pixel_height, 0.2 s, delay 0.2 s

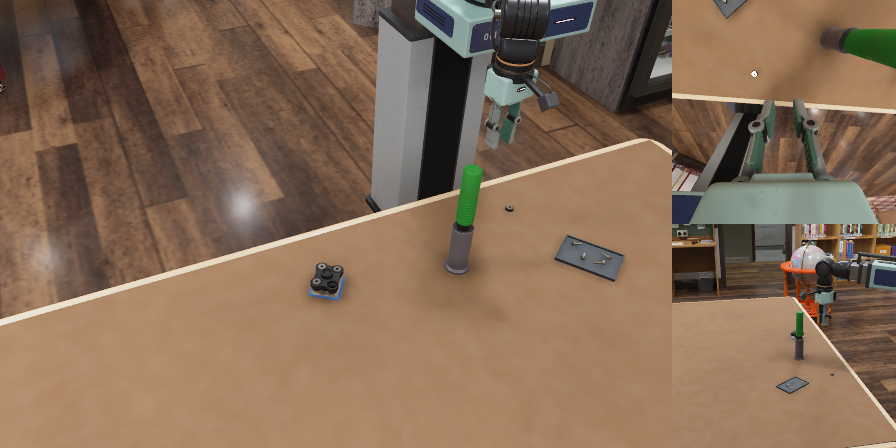R 298 661 999, 0 100 0, -86 0 -51, 24. Base. Camera 879, 0 66 75, 100 0 0

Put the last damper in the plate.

R499136217500500500500 B500591499
